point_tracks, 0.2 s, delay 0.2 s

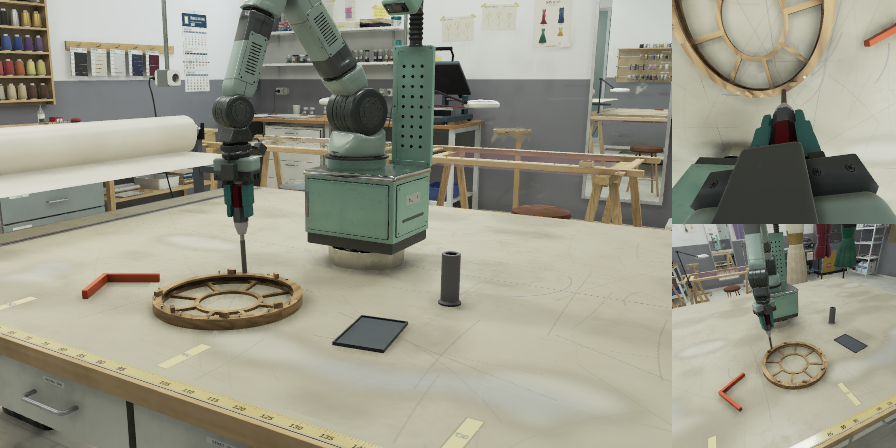R -217 -29 1516, 4 98 22, -94 -4 34, 32. Camera 465, 0 -98 -22
0: (235.4, 157.4, 1.490)
1: (249.4, 210.5, 1.508)
2: (229.1, 209.8, 1.525)

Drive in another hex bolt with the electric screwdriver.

0: (211.3, 161.0, 1.480)
1: (230.1, 211.5, 1.507)
2: (222.5, 212.6, 1.515)
